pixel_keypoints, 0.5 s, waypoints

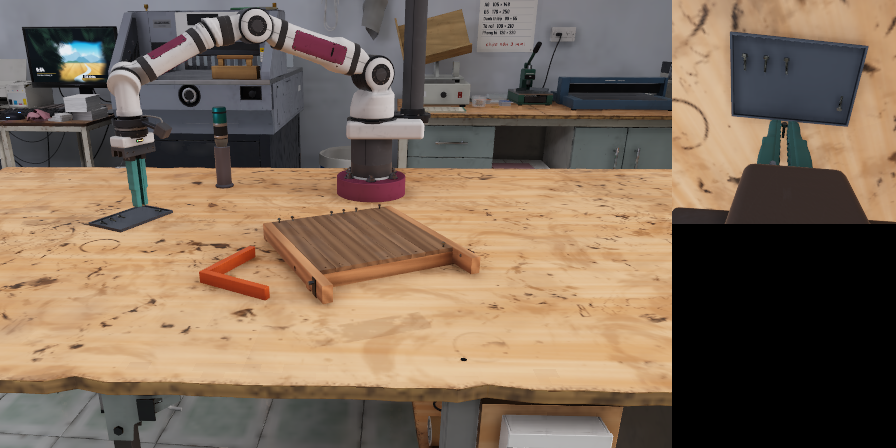R -412 -51 1172, 0 95 32, 48 -29 83, 6. Camera 384, -1 -94 -33

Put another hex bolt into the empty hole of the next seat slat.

R379374449381465454386460450
